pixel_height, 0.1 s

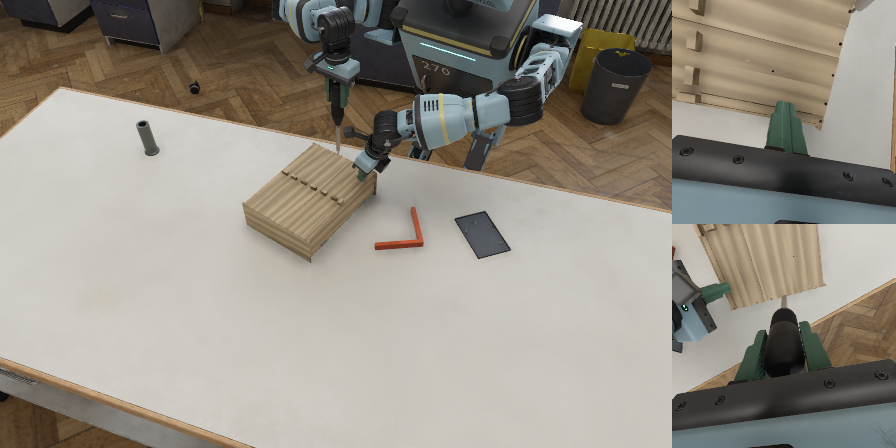R -13 824 1161, -1 100 -1, -79 0 62, 36. L 53 996 1047, -27 94 21, 61 0 79, 0. Base. Camera 1107, -1 75 66, 100 2 0

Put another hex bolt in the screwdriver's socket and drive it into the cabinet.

R335098282500500500464 L361175111 B500500500
